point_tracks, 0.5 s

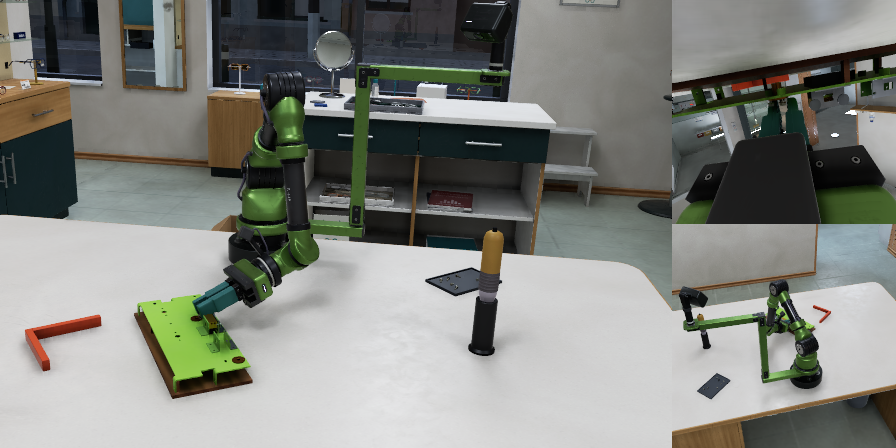R -244 153 1320, -80 45 -39, 54 28 -79, 10. Camera 612, 4 -95 -31
0: (257.3, 275.0, 1.366)
1: (198.9, 303.2, 1.332)
2: (205.4, 309.3, 1.308)

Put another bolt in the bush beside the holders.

0: (257.4, 264.4, 1.359)
1: (196.9, 290.8, 1.332)
2: (207.1, 300.1, 1.294)
